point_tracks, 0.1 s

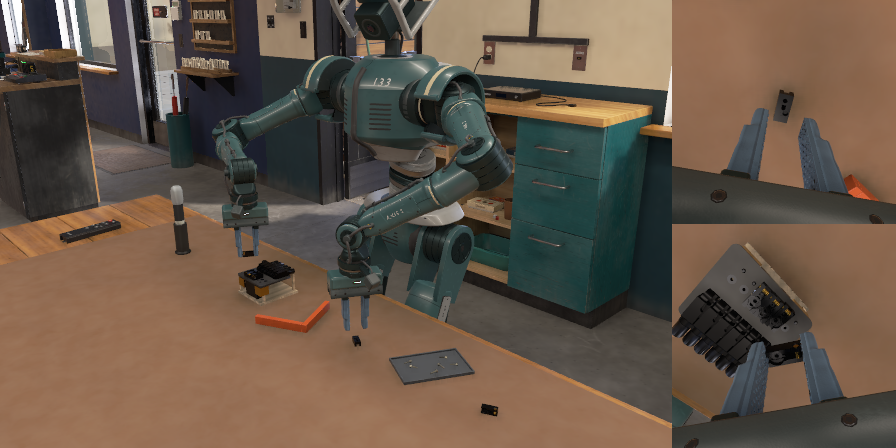R -222 68 1671, 2 94 33, -99 8 -15, 28. L 42 214 1430, 3 94 33, -98 9 -16, 27. Base. Camera 722, -3 -94 -33
0: (243.7, 204.9, 1.631)
1: (256.6, 249.3, 1.674)
2: (237.3, 250.9, 1.667)
10: (353.4, 270.8, 1.390)
11: (343.8, 323.1, 1.426)
12: (365.3, 320.6, 1.433)
base: (0.000, 0.000, 0.000)

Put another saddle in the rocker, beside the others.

0: (247.6, 207.5, 1.616)
1: (254.7, 252.5, 1.659)
2: (246.8, 253.6, 1.653)
10: (353.4, 270.8, 1.390)
11: (343.8, 323.1, 1.426)
12: (365.2, 320.6, 1.433)
